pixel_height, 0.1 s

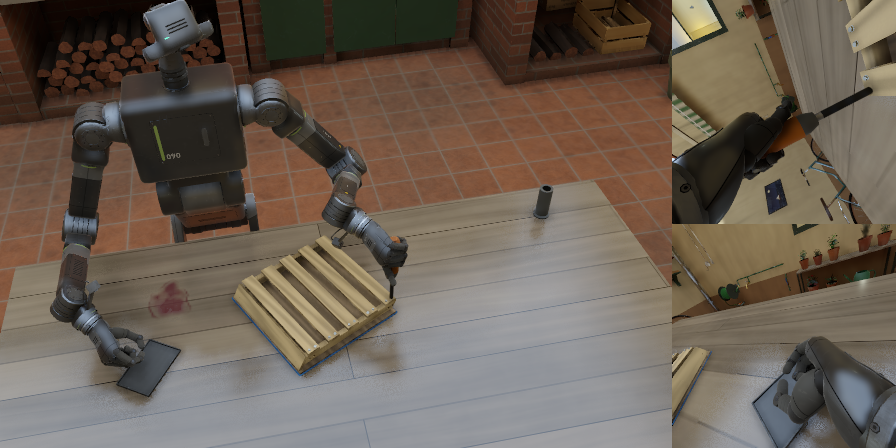R -527 1357 1012, 81 58 13, 16 0 -99, 2, tips 18 35 106, 18 60 108, 6 43 74, -10 40 66, -22 39 59. L 143 1221 1176, 94 33 5, -4 -5 100, 0, tips 65 -96 79, 21 -30 71, 6 -28 60, -11 -27 53, -27 -33 62. Base. Camera 1415, -3 68 73, 100 4 0

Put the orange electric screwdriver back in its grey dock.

R144350061500500500500t500500500i501499500m500500500r500500499l501500499 L412258189501500500500t499501501i500501497m500497499r500499497l500499498 B500500500
